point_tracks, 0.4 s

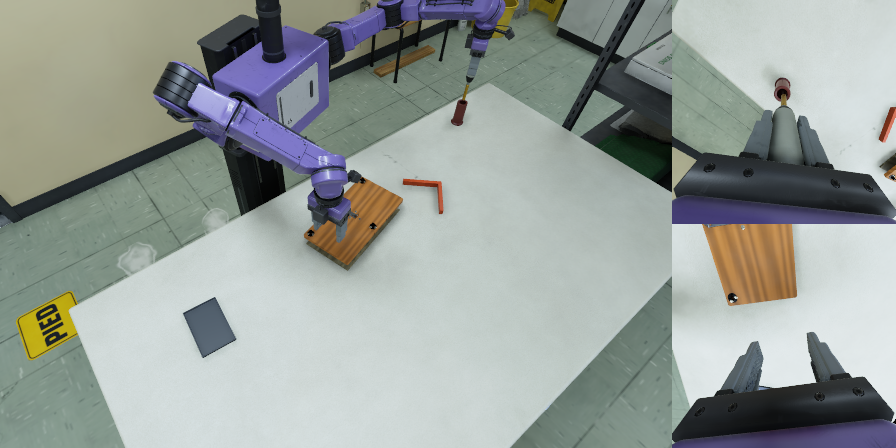R -17 15 1080, 0 61 79, 83 44 -34, 60. L 485 -551 1493, 1 61 79, -31 75 -58, 32. Base. Camera 1088, 0 -61 -79
0: (328.0, 197.9, 0.985)
1: (315.8, 221.9, 1.093)
2: (341.5, 235.7, 1.066)
10: (480.9, 34.9, 1.398)
11: (471.0, 71.6, 1.478)
12: (472.8, 63.7, 1.508)
base: (0.000, 0.000, 0.000)

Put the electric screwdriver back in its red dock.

0: (327.9, 197.9, 0.985)
1: (315.7, 221.9, 1.093)
2: (341.4, 235.7, 1.066)
10: (476.0, 49.4, 1.444)
11: (467.2, 81.8, 1.533)
12: (468.0, 78.8, 1.545)
